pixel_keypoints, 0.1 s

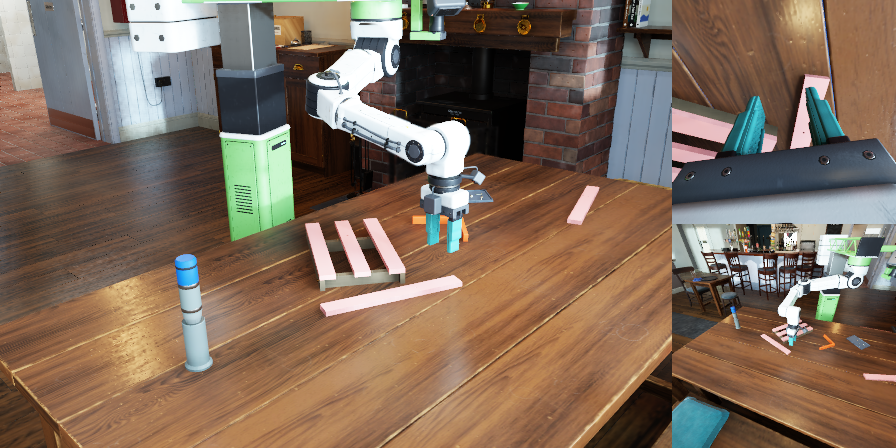R 232 39 1379, 4 93 37, 63 26 -73, 47. Base. Camera 625, -3 -93 -36

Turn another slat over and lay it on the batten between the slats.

R595458485583530486604545484 B500500500
